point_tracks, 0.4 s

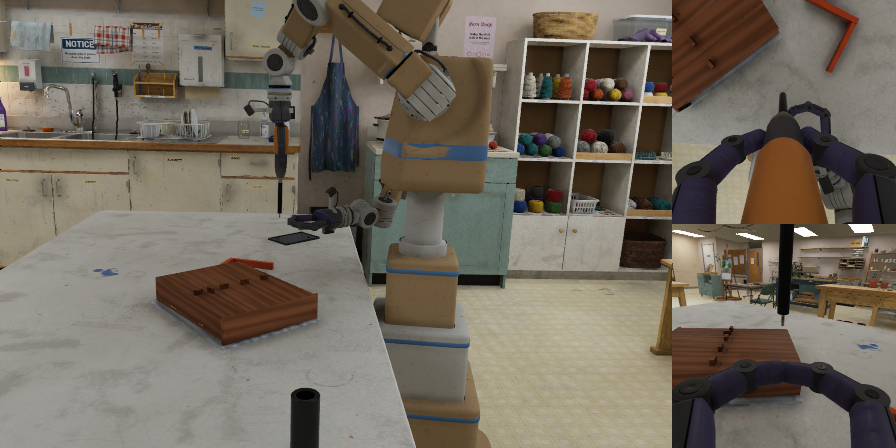R -117 1 1539, -82 13 -55, -57 -22 80, 0, tips 0 -6 130, 0 4 130. L -139 -159 1480, -1 97 24, -16 -24 96, 23, tips 0 19 146, 0 -20 145. Base. Camera 506, 3 -97 -23
0: (328.2, 217.7, 1.606)
1: (291.8, 224.2, 1.531)
2: (287.9, 222.5, 1.547)
3: (0.000, -0.006, 0.130)
4: (0.000, 0.004, 0.130)
10: (278.8, 110.6, 1.451)
11: (278.7, 158.3, 1.501)
12: (280.0, 160.6, 1.459)
13: (0.000, 0.019, 0.146)
14: (0.000, -0.020, 0.145)
base: (0.000, 0.000, 0.000)

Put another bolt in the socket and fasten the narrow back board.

0: (329.7, 203.2, 1.695)
1: (301.7, 218.9, 1.613)
2: (296.7, 216.4, 1.625)
3: (0.000, -0.009, 0.130)
4: (0.000, 0.008, 0.130)
10: (272.1, 112.8, 1.428)
11: (271.4, 161.7, 1.470)
12: (274.0, 163.2, 1.443)
13: (0.000, -0.009, 0.132)
14: (0.000, 0.020, 0.121)
base: (0.000, 0.000, -0.001)
